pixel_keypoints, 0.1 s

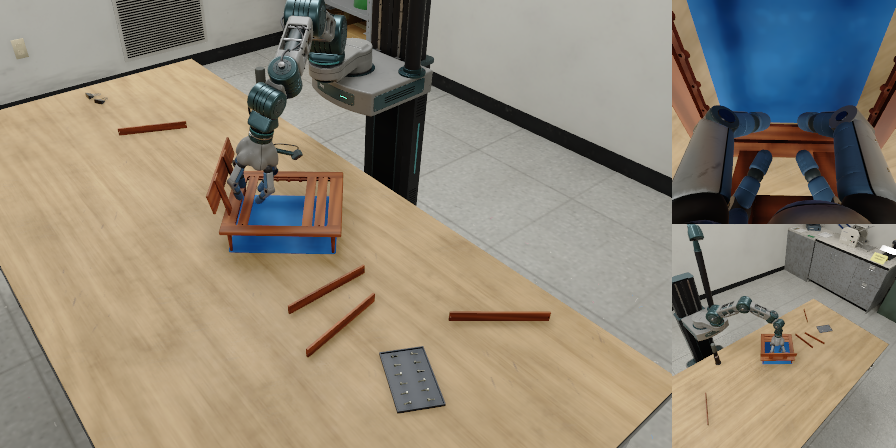R -221 -88 1574, -23 76 60, -70 30 -65, 52, tips 0 -35 158, 35 0 158, 0 35 157, -35 0 158. Base. Camera 1746, 0 -79 -61

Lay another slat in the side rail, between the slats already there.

R421389498t500500500i500500500m500500500r500500500 B500500500
